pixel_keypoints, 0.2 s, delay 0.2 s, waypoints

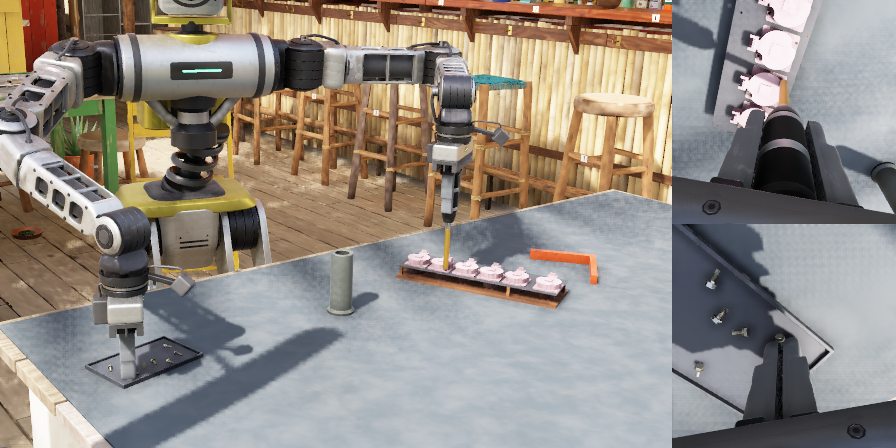R -302 210 1276, -3 96 29, 22 28 -93, 2. L 213 -37 1639, -2 96 29, -39 26 -89, 30. Base. Camera 589, 2 -96 -29

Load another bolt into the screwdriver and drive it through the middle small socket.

R289598499293709498293717502 L616380501610475509614471493 B500500500
